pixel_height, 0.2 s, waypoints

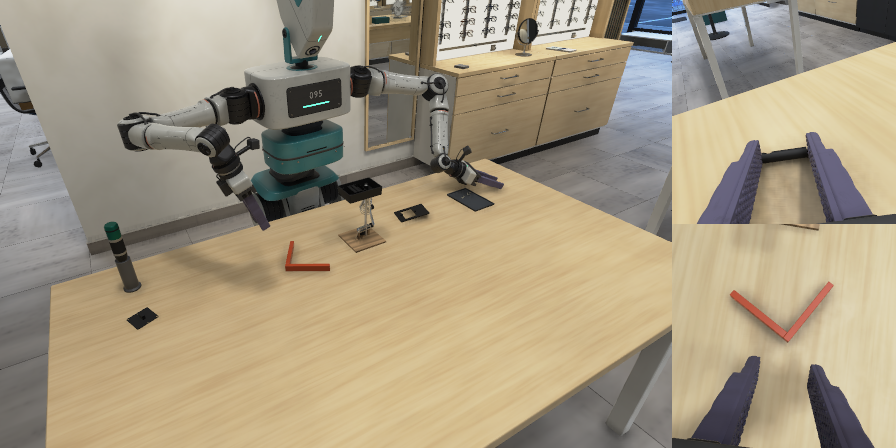R -221 594 986, 29 94 16, 49 0 -87, 47. L 611 769 1518, 91 39 12, 13 0 -99, 43. Base. Camera 784, -2 53 85, 100 3 0

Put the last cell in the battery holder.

L496181019500500500498 B500500500
